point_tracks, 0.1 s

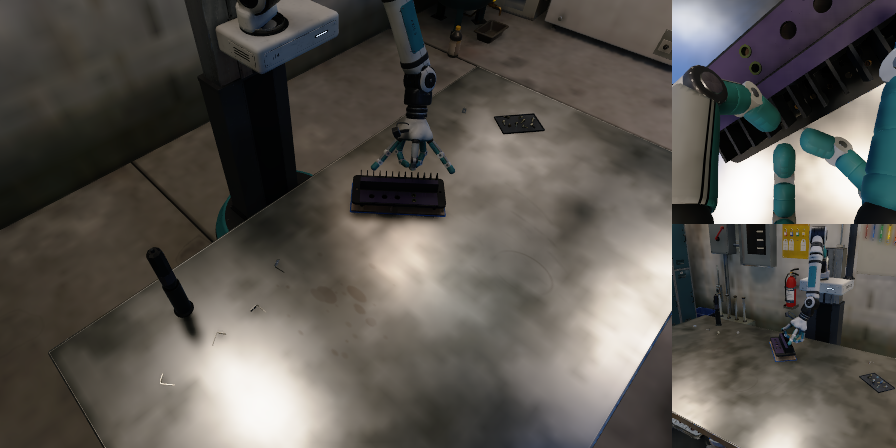R 220 -159 1299, -4 94 35, 8 -34 94, 24, tips 0 -18 128, 109 -35 133, 12 17 129, -12 17 129, -111 -36 131. Base. Camera 973, -1 -65 -76
0: (414.1, 127.3, 1.257)
1: (410.7, 170.5, 1.278)
2: (409.5, 167.0, 1.319)
3: (0.000, -0.018, 0.128)
4: (0.109, -0.035, 0.133)
5: (0.012, 0.017, 0.129)
6: (-0.012, 0.017, 0.129)
7: (-0.111, -0.036, 0.131)
base: (0.000, 0.000, 0.000)

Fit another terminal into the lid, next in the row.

0: (419.3, 124.4, 1.235)
1: (415.1, 167.5, 1.274)
2: (414.1, 162.2, 1.312)
3: (0.000, -0.024, 0.132)
4: (0.113, -0.036, 0.129)
5: (0.014, 0.020, 0.132)
6: (-0.014, 0.019, 0.132)
7: (-0.113, -0.037, 0.129)
